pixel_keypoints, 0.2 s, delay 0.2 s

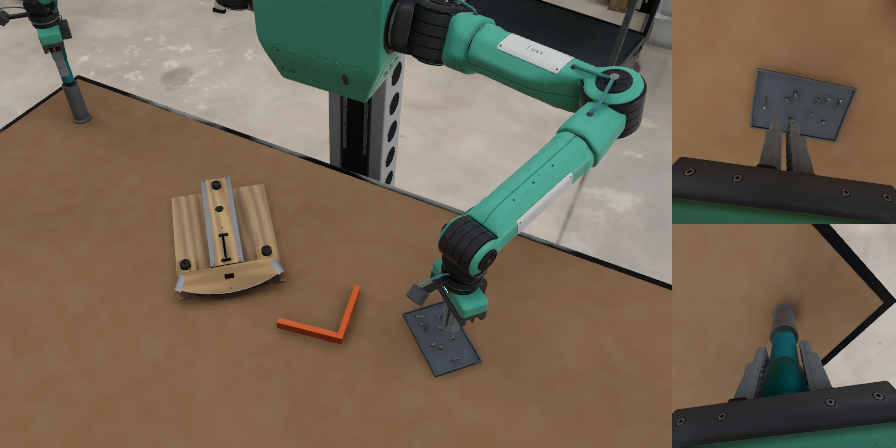R -678 -390 1572, 0 68 73, -37 -68 63, 34. L 207 176 1132, 1 69 72, -35 -68 65, 6. Base. Camera 1034, 0 -69 -73

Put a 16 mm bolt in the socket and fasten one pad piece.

R212199500229268507228261493 L625592498607647497623660500 B500500500
